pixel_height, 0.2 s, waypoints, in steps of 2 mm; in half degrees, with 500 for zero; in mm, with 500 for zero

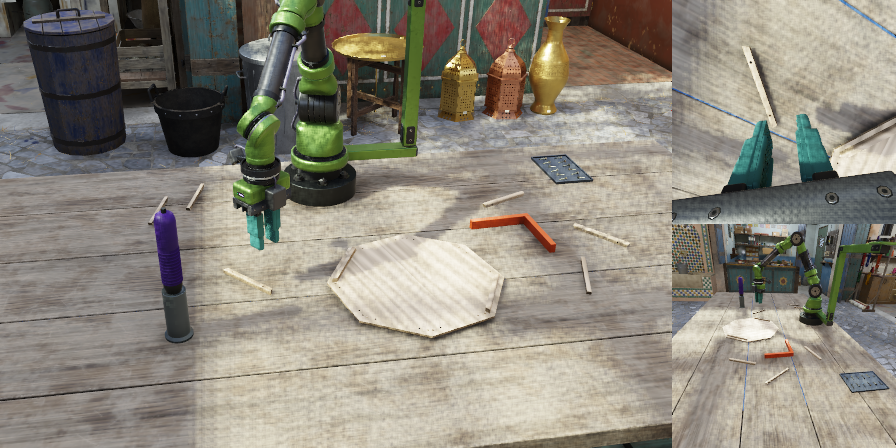R -125 670 1114, 0 100 0, 68 -1 73, 26. Camera 1527, 0 50 87, 100 -1 0

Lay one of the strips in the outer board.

R248252413500492500500
